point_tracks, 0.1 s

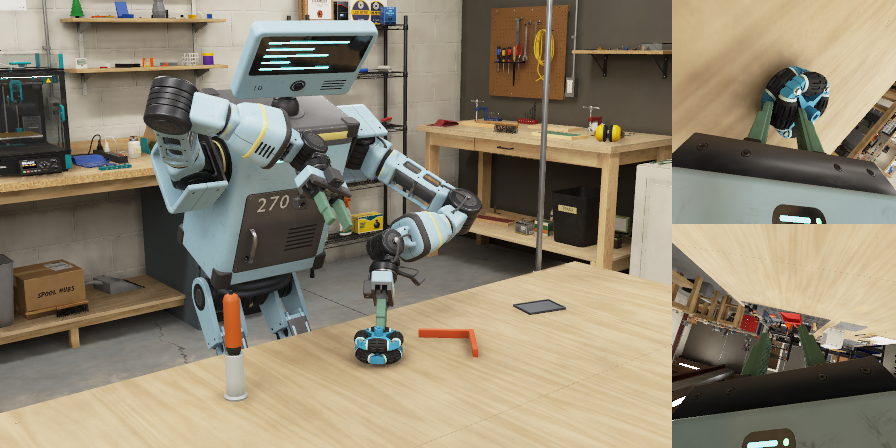R 4 -6 1646, 32 72 -61, 69 26 67, 39. L 103 240 1888, -8 90 -43, -11 -43 -89, 32. Base. Camera 707, -1 -98 -22
0: (318.6, 178.9, 1.720)
1: (327.0, 216.0, 1.626)
2: (347.2, 223.8, 1.666)
10: (382.4, 278.9, 1.940)
11: (379.1, 323.8, 1.865)
12: (380.5, 331.0, 1.912)
base: (0.000, 0.000, 0.000)

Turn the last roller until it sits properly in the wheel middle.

0: (318.4, 179.1, 1.719)
1: (327.0, 216.2, 1.626)
2: (347.2, 223.9, 1.665)
10: (382.0, 276.7, 1.925)
11: (379.5, 326.3, 1.878)
12: (380.1, 328.1, 1.896)
